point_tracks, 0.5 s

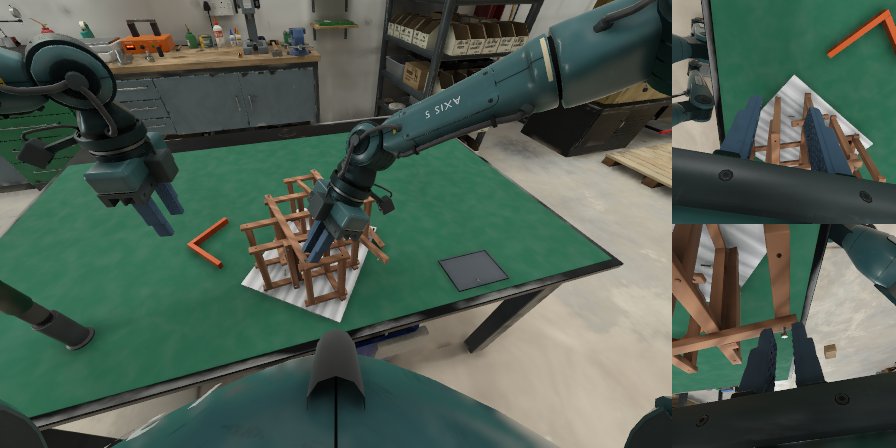R -43 50 451, -46 78 42, 47 62 -63, 16. L -272 -10 404, 0 70 71, -12 -71 70, 40. Base. Head 0 45. Camera 549, 0 -71 -71
0: (342.7, 196.0, 0.401)
1: (307.4, 243.8, 0.462)
2: (315.5, 257.4, 0.440)
10: (123.8, 149.9, 0.319)
11: (174.7, 205.0, 0.425)
12: (161.6, 230.4, 0.383)
base: (0.000, 0.000, 0.000)
head: (0.000, 0.784)

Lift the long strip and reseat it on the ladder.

0: (376.3, 170.7, 0.371)
1: (337.9, 225.9, 0.438)
2: (348.4, 239.2, 0.416)
10: (215.7, 149.6, 0.338)
11: (248.5, 202.7, 0.444)
12: (230.8, 226.0, 0.403)
